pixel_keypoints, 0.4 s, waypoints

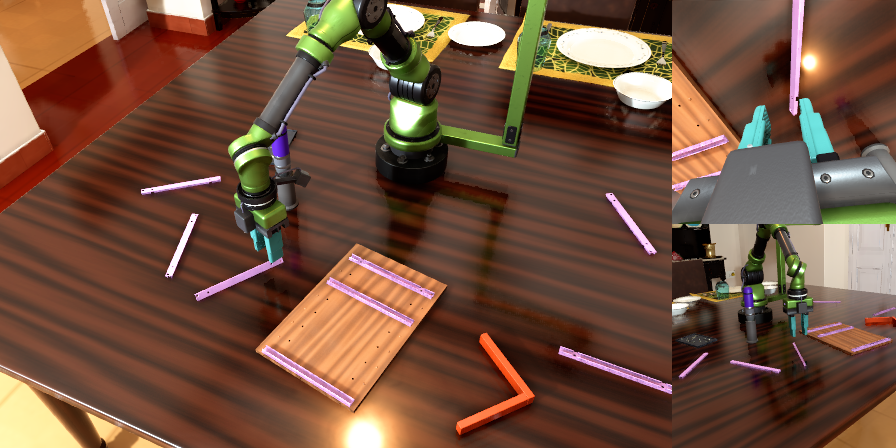R -128 46 1077, 5 73 68, -67 -48 57, 34. Camera 819, -4 -74 -68

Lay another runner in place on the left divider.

R411466505427549503415525506
